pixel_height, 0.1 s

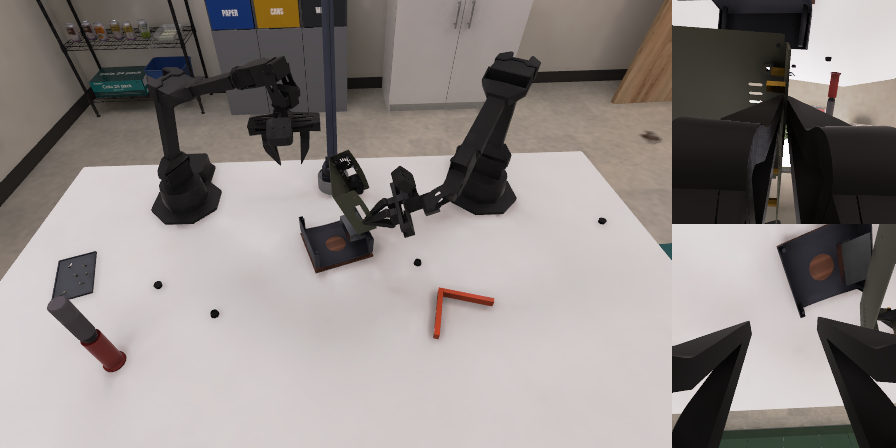R -115 510 705, 3 100 -5, 100 -3 5, 46. L 60 651 648, -91 40 -3, 7 8 -99, 1. Camera 810, -2 71 70, 100 2 0

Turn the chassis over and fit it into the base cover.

R297155304502501483490 L353219159494506505499
